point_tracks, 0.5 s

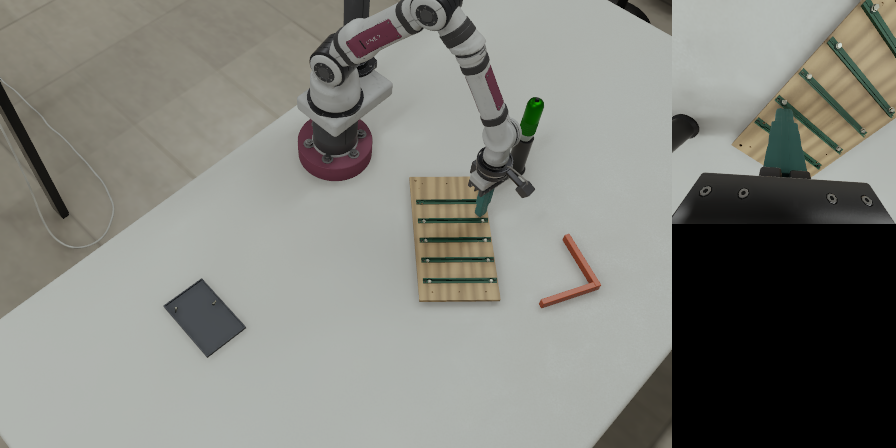R 307 -30 1576, 0 56 83, -79 51 -34, 0. Camera 1345, 0 -55 -83
0: (489.7, 174.1, 1.476)
1: (483.5, 206.3, 1.579)
2: (476.7, 211.0, 1.572)

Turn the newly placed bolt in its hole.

0: (491.7, 179.9, 1.481)
1: (485.5, 211.6, 1.584)
2: (478.6, 216.4, 1.577)
